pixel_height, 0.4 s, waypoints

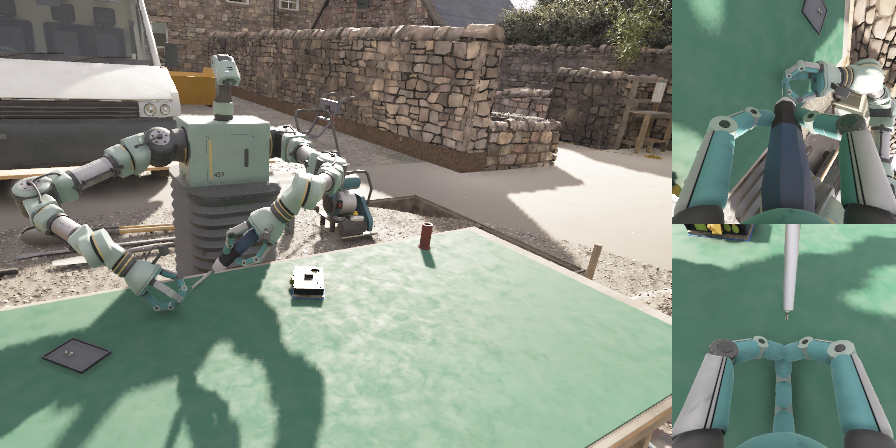R -351 610 992, 80 60 7, -19 36 -91, 0, tips 0 -7 131, 5 3 131, -6 3 131. L -220 472 1002, -70 71 -6, -58 -62 -53, 26, tips 0 21 144, 16 -11 144, -20 -10 145. Base. Camera 650, 2 35 94, 100 -7 0

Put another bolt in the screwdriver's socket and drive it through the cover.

R174300048538531511516t500489501i512506502m490507501 L245242202495506491485t500471482i471523475m531522475 B500500500
